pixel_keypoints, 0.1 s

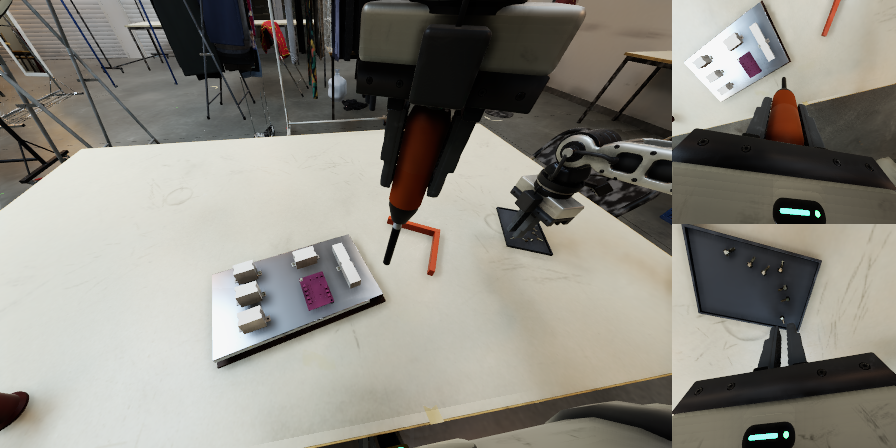R 435 15 539, 0 69 72, 14 71 -69, 10. L 74 -46 218, 0 69 72, 94 25 -24, 34. Base. Head -8 46. Camera 436, 0 -69 -72

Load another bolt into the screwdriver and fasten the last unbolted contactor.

R714450509675503508685516508 L625168492585430514564424477
